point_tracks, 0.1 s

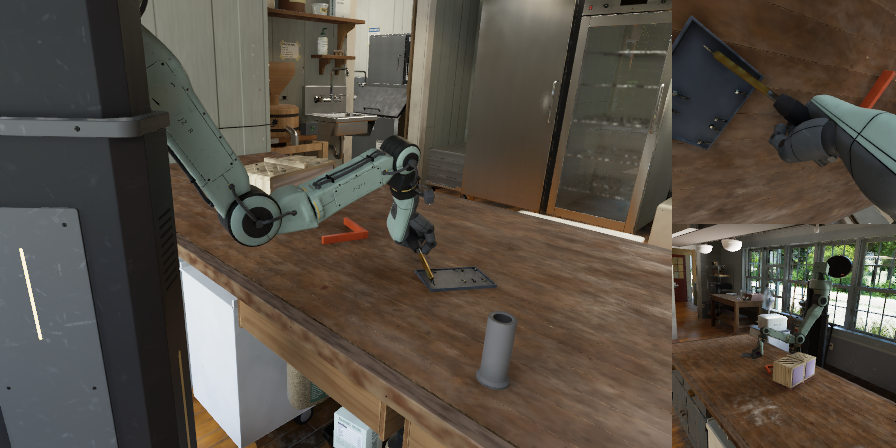R 235 42 1097, 76 40 51, -62 68 39, 0, tips 44 76 123, 27 49 78, 7 48 78, -14 45 71. Base. Camera 425, 2 -95 -32
0: (397.3, 220.4, 1.035)
1: (433.9, 237.4, 1.093)
2: (428.1, 242.8, 1.101)
3: (0.044, 0.076, 0.123)
4: (0.027, 0.049, 0.078)
5: (0.007, 0.048, 0.078)
6: (-0.014, 0.045, 0.071)
base: (0.000, 0.000, 0.000)

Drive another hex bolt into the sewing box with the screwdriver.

0: (399.5, 221.9, 1.023)
1: (436.3, 239.3, 1.081)
2: (430.4, 244.7, 1.089)
3: (0.043, 0.078, 0.122)
4: (0.028, 0.056, 0.070)
5: (0.007, 0.056, 0.072)
6: (-0.014, 0.052, 0.065)
